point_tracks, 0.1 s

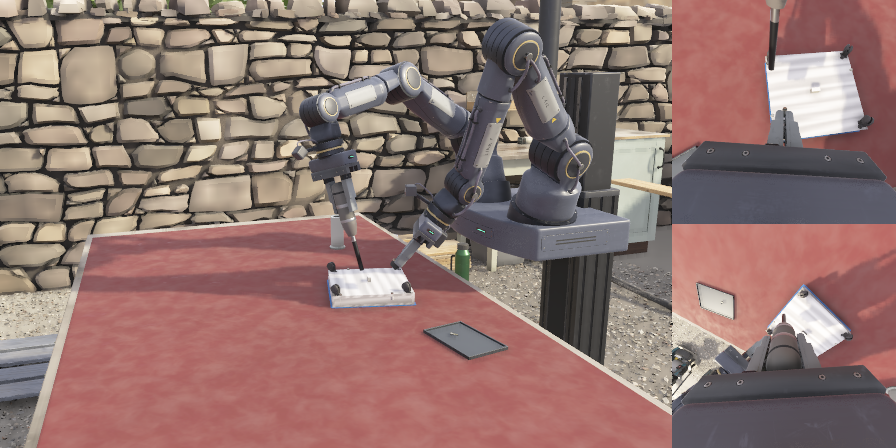R 20 -38 1437, 26 96 11, -71 11 70, 36. L 150 84 1464, -59 76 27, 13 -24 96, 2. Base. Camera 531, -2 -97 -24
0: (330.2, 154.6, 1.424)
1: (353.0, 204.6, 1.418)
2: (335.3, 207.7, 1.457)
10: (433.2, 219.9, 1.431)
11: (400.2, 258.0, 1.474)
12: (399.8, 260.9, 1.453)
base: (0.000, 0.000, 0.000)

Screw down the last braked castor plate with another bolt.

0: (327.7, 150.3, 1.444)
1: (350.3, 198.3, 1.445)
2: (343.8, 200.7, 1.458)
10: (443.3, 222.2, 1.415)
11: (409.5, 258.1, 1.469)
12: (407.9, 260.7, 1.450)
